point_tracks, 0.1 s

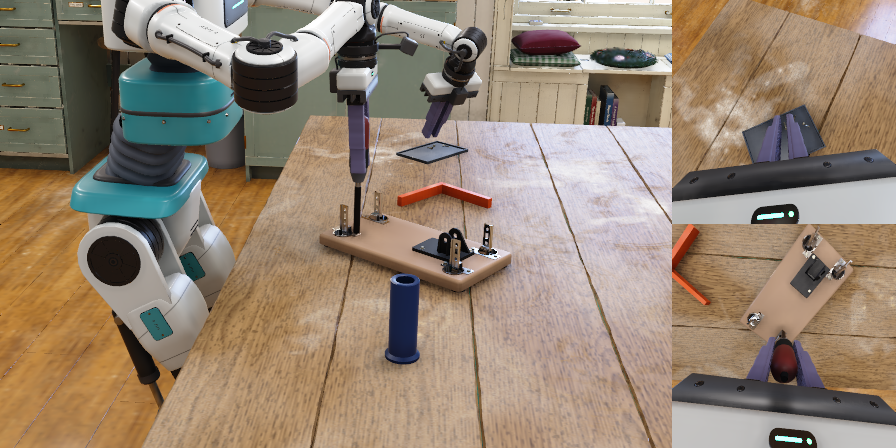R 41 -105 1538, 4 93 35, -19 35 -92, 33. L 223 -219 2135, -25 64 72, 88 -16 45, 11. Base. Camera 619, 1 -93 -36
0: (357.3, 91.6, 1.495)
1: (361.6, 156.8, 1.562)
2: (356.6, 165.9, 1.514)
10: (447.1, 91.8, 2.049)
11: (435.2, 129.2, 2.142)
12: (424.4, 130.7, 2.129)
base: (0.000, 0.000, 0.000)

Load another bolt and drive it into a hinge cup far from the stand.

0: (357.1, 94.0, 1.496)
1: (360.4, 161.8, 1.548)
2: (358.5, 165.3, 1.530)
10: (447.2, 91.8, 2.049)
11: (435.3, 129.2, 2.142)
12: (424.5, 130.7, 2.129)
